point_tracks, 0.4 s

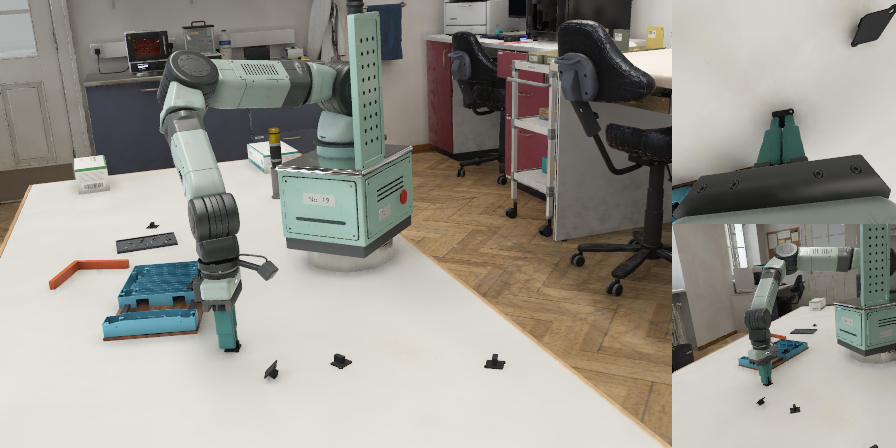R -188 200 1302, 6 95 30, -7 30 -95, 7. Camera 1347, -6 -95 -30
0: (219.5, 274.0, 1.265)
1: (228.7, 334.8, 1.314)
2: (225.5, 341.7, 1.289)

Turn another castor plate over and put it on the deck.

0: (218.0, 268.7, 1.263)
1: (226.4, 330.8, 1.308)
2: (223.9, 336.0, 1.288)
